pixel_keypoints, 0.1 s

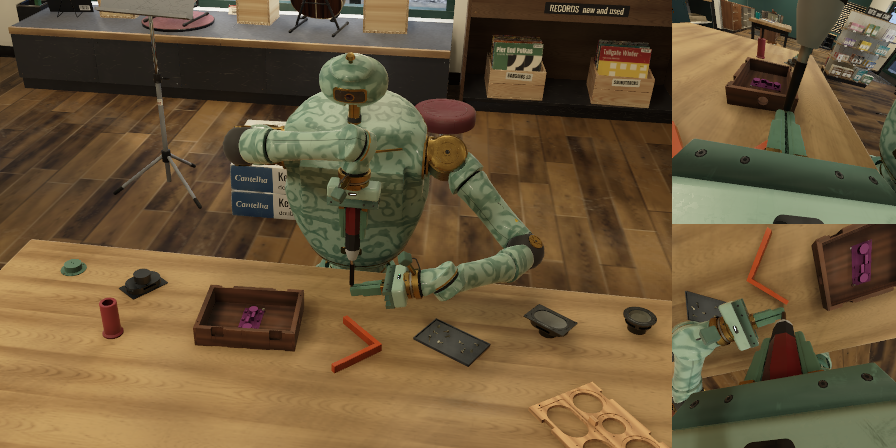R 38 18 1651, -1 87 50, -98 -10 16, 31. L 46 152 1723, -96 11 26, 17 -49 85, 2. Base. Camera 1089, 1 -87 -50

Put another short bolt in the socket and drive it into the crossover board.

R517438500525510503506509497 L569589500520591502518601498 B500500500
